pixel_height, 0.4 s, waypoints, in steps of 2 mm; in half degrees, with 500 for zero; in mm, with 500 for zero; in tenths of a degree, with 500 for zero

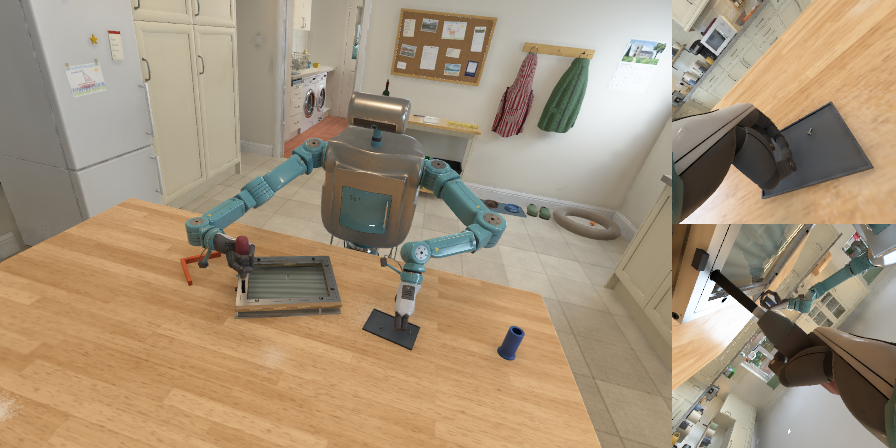R -184 564 735, 35 0 -94, 94 -6 35, 0, tips 35 62 103, 20 36 70, 5 35 69. L 252 727 731, 0 100 0, 17 0 99, 0, tips 18 -39 106, 19 -52 108, 6 -44 70. Base. Camera 1501, 5 48 87, 99 -10 0

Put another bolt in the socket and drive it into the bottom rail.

R243270464500500500500t499503499i502511485m501510489 L396326386500500500500t500499500i501503498m500500500
